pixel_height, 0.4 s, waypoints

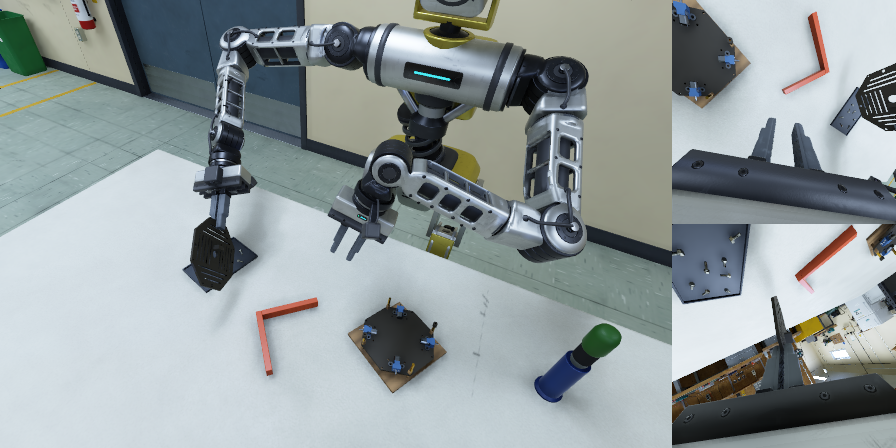R -227 505 534, 3 44 -90, 95 -28 -11, 3. L 33 501 466, -32 95 -2, -90 -29 32, 24. Base. Camera 658, 3 68 73, 100 -4 0

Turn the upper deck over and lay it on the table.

R248225146500487453497 L317225182483545509500 B500500500
